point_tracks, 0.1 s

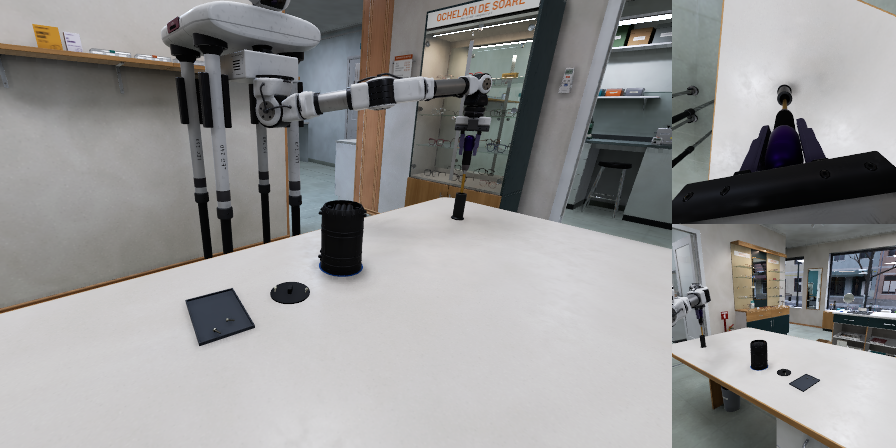R 477 -262 1136, -3 94 33, 94 14 -31, 35. Base. Camera 377, 3 -94 -34
0: (472.4, 115.8, 1.095)
1: (458.6, 150.3, 1.144)
2: (474.9, 151.3, 1.127)
base: (0.000, 0.000, 0.000)

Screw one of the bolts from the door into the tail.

0: (473.5, 99.0, 1.064)
1: (464.1, 135.4, 1.108)
2: (470.4, 135.7, 1.100)
